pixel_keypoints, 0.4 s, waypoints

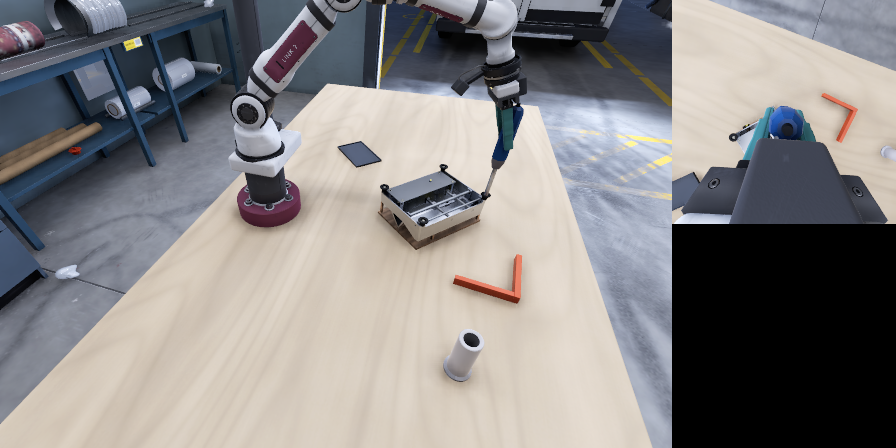R 377 -187 745, 35 73 59, -8 65 -76, 29. Camera 591, 0 -75 -66

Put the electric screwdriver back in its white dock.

R666288486667364476671370505
